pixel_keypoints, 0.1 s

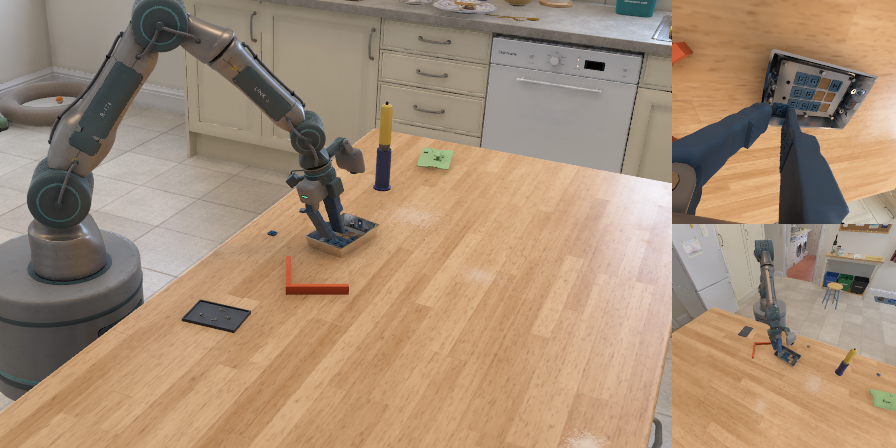R 1 10 1914, 25 81 53, 61 -55 57, 17. Base. Camera 914, 3 -90 -44

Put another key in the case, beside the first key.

R498428522507498523514487521 B500500500
